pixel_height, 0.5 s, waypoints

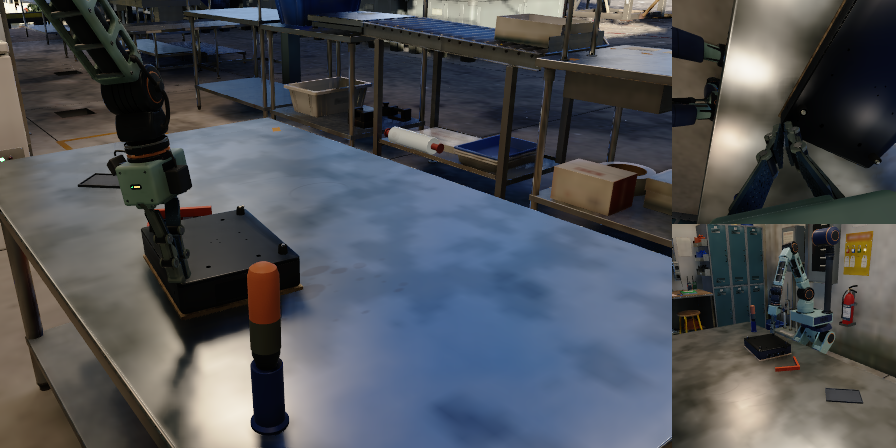R -251 445 895, 13 99 -3, 31 -1 95, 4. Base. Camera 532, 0 38 92, 100 1 0

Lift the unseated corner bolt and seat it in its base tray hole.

R178268086501542500496 B500500500
